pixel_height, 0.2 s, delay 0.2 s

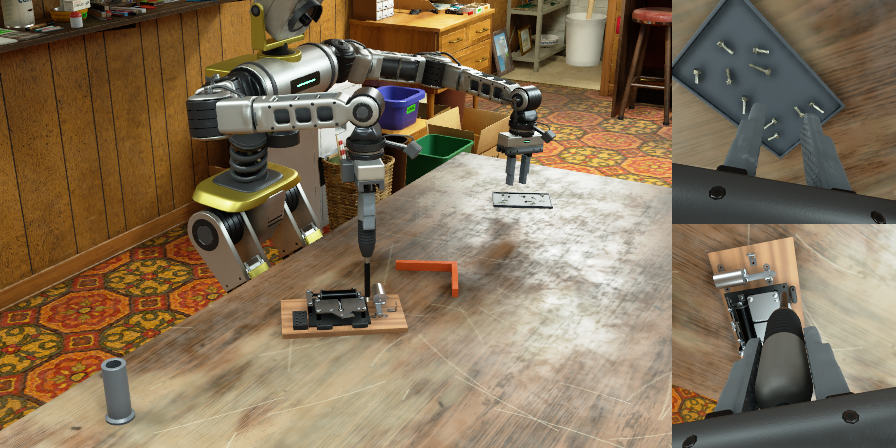R 44 627 1536, 0 100 0, 13 0 -99, 33. L 443 792 2185, -6 100 -5, -90 -8 -43, 29. Base. Camera 853, -1 38 92, 100 2 0

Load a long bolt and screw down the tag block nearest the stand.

R366217228500500500467 L520184037509492495500 B500500500
